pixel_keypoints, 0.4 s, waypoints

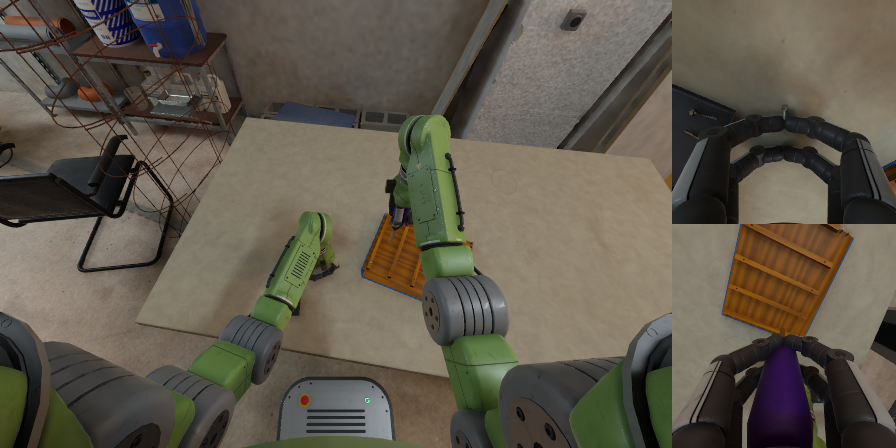R 167 -18 729, 1 57 82, -1 82 -57, 1, tips 20 -9 144, 18 8 145, -18 13 145, -18 -17 146. L -50 155 907, 1 58 82, 92 -33 22, 0, tips 18 7 130, 18 -7 130, -18 -6 131, -18 6 131. Base. Head 0 56. Camera 1597, 0 -56 -83

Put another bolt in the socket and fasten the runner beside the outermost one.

R572442498562485495563491501t498513493i500477487m500475487r500527487 L481536472486563475481567475t500497498i500504498m500505497r500494497 B500500500
